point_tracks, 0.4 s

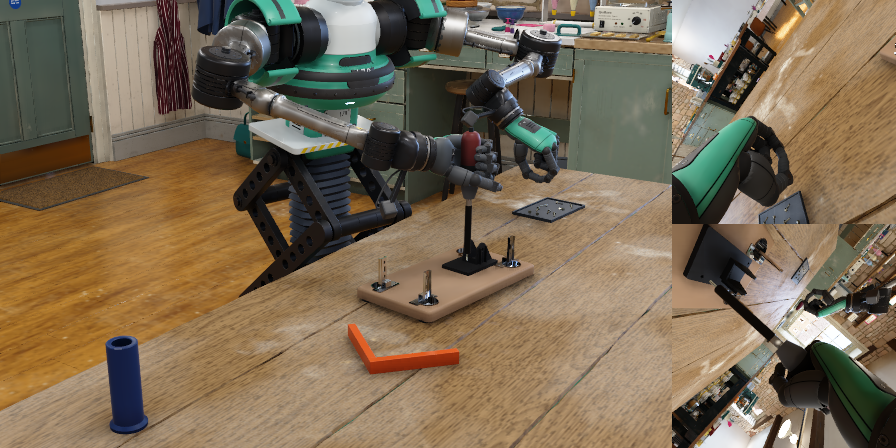R 284 -78 1508, 93 20 -31, 33 -6 94, 0, tips 35 62 103, 20 36 70, 5 35 71, -9 30 67, -22 29 67. L 413 -82 1834, 21 89 40, -76 -10 64, 0, tips 18 -43 106, 19 -52 107, 7 -45 63, -10 -43 56, -22 -42 51. Base. Camera 594, -1 -95 -31
0: (436.7, 163.0, 1.545)
1: (505.5, 176.3, 1.498)
2: (507.3, 176.2, 1.517)
3: (0.035, 0.062, 0.103)
4: (0.020, 0.036, 0.070)
5: (0.005, 0.035, 0.071)
6: (-0.009, 0.030, 0.067)
7: (-0.022, 0.029, 0.067)
10: (531.8, 126.7, 1.787)
11: (535.0, 181.9, 1.841)
12: (544.0, 182.7, 1.828)
13: (0.018, -0.043, 0.106)
14: (0.019, -0.052, 0.107)
15: (0.007, -0.045, 0.063)
16: (-0.010, -0.043, 0.056)
17: (-0.022, -0.042, 0.051)
base: (0.000, 0.000, 0.000)

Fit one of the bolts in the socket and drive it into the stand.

0: (436.2, 169.0, 1.549)
1: (504.7, 183.1, 1.502)
2: (506.5, 182.8, 1.521)
3: (0.034, 0.065, 0.102)
4: (0.020, 0.045, 0.058)
5: (0.005, 0.042, 0.054)
6: (-0.010, 0.040, 0.050)
7: (-0.021, 0.039, 0.044)
10: (532.7, 133.5, 1.776)
11: (535.8, 181.3, 1.853)
12: (543.8, 184.1, 1.839)
13: (0.021, -0.062, 0.091)
14: (0.023, -0.034, 0.094)
17: (-0.021, -0.042, 0.051)
